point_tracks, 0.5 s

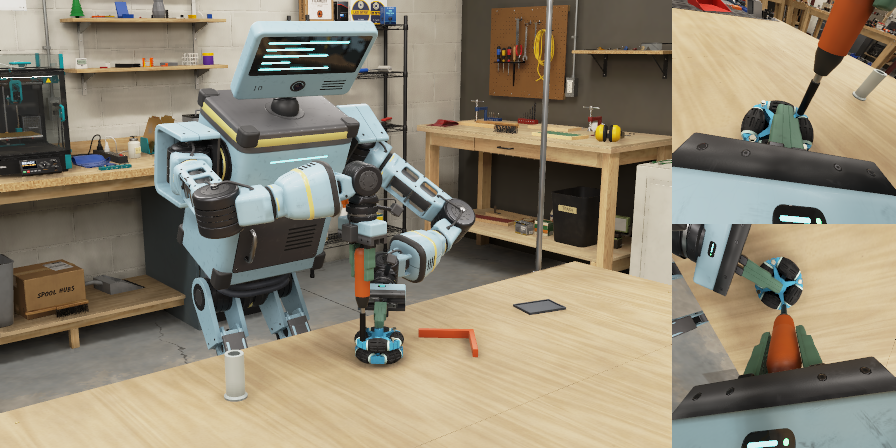R 57 107 1783, 1 98 21, 62 16 -77, 34. L 97 219 1846, -11 49 -86, -99 -1 11, 0. Base. Camera 707, -1 -98 -22
0: (361.0, 218.2, 1.757)
1: (353.4, 269.7, 1.803)
2: (369.4, 274.8, 1.762)
10: (381.3, 290.5, 1.950)
11: (373.8, 320.4, 1.847)
12: (382.7, 320.7, 1.845)
base: (0.000, 0.000, 0.000)

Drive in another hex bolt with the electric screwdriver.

0: (365.3, 183.0, 1.747)
1: (362.7, 237.1, 1.780)
2: (368.7, 238.7, 1.765)
10: (381.5, 292.8, 1.950)
11: (374.0, 323.8, 1.849)
12: (382.8, 324.1, 1.847)
